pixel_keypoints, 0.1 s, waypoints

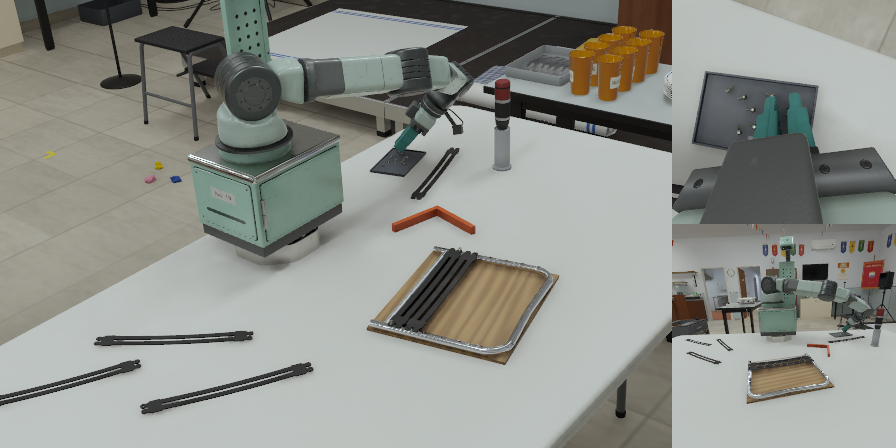R 170 -208 2410, -57 67 48, 16 -48 86, 13. Camera 1006, -8 -88 -47

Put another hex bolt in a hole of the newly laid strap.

R593336502
